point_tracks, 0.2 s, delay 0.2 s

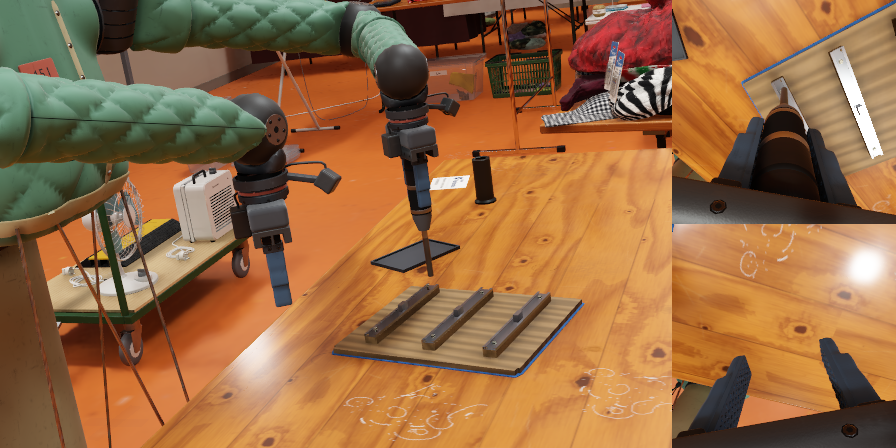R -71 81 1286, 15 95 28, 13 26 -96, 60. L 137 -45 1651, 16 95 28, 29 23 -93, 35. Camera 635, -15 -95 -29
0: (263.3, 197.0, 1.252)
1: (277.3, 276.5, 1.324)
2: (282.0, 296.6, 1.247)
10: (408.1, 124.6, 1.617)
11: (424.3, 199.0, 1.625)
12: (412.1, 192.2, 1.676)

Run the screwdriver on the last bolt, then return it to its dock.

0: (263.3, 197.2, 1.252)
1: (277.3, 276.6, 1.324)
2: (282.1, 296.8, 1.247)
10: (408.0, 124.0, 1.617)
11: (423.2, 197.7, 1.630)
12: (413.1, 192.1, 1.672)
